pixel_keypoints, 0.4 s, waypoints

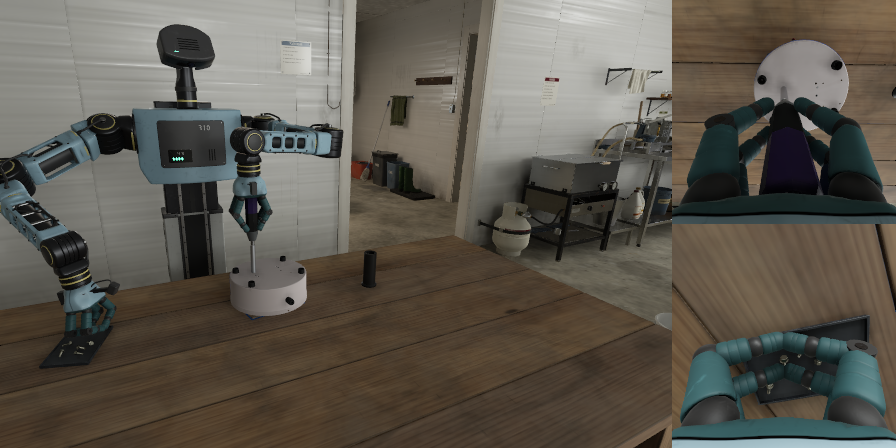R -562 263 938, 17 94 29, -3 30 -95, 0, tips 19 -5 107, 19 5 106, -19 5 108, -19 -6 108. L -228 1 1064, -2 95 31, 90 -12 43, 19, tips 19 18 131, 19 -18 131, -19 -18 131, -19 18 131. Base. Camera 1320, 2 -95 -30

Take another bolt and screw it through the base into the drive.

R245596500t500507495i500490493m500489491r500511491 L414431496419496492412497500t500488496i500518493m500518493r500483493 B500500500
